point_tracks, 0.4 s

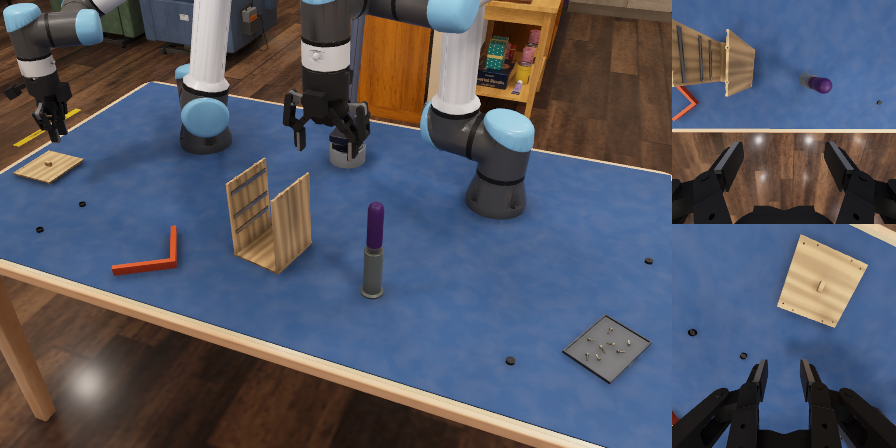R -690 -233 1476, 1 81 59, 4 -59 81, 37. L -17 -130 1015, -1 80 60, 93 23 -29, 85. Camera 845, 0 -81 -59
0: (42.3, 82.9, 1.405)
1: (51.7, 134.1, 1.453)
2: (61.3, 123.6, 1.499)
10: (324.8, 80.3, 0.944)
11: (354.1, 152.8, 1.000)
12: (296.9, 141.2, 1.031)

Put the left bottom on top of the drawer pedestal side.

0: (30.0, 93.5, 1.475)
1: (37.9, 140.9, 1.529)
2: (50.0, 132.5, 1.565)
10: (324.5, 80.3, 0.944)
11: (354.0, 152.8, 1.000)
12: (296.8, 141.3, 1.031)
